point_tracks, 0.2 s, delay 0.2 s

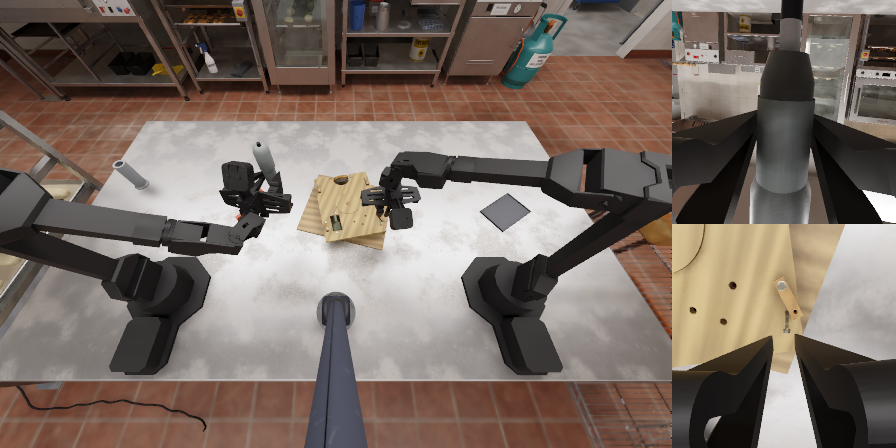R 140 -26 664, -1 50 86, 100 -8 6, 14. L -156 -122 544, 17 -76 62, -99 -14 9, 29. Head 0 60. Camera 1412, 0 -50 -87
0: (391.4, 188.4, 0.561)
1: (376.4, 214.7, 0.663)
2: (387.7, 213.8, 0.665)
10: (251.0, 208.5, 0.469)
11: (261.2, 171.5, 0.546)
12: (280.6, 174.0, 0.542)
head: (0.001, 1.046)

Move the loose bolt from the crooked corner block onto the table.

0: (390.6, 194.7, 0.578)
1: (376.6, 219.0, 0.681)
2: (387.8, 218.6, 0.682)
10: (251.1, 208.6, 0.469)
11: (263.2, 171.8, 0.546)
12: (278.7, 173.8, 0.542)
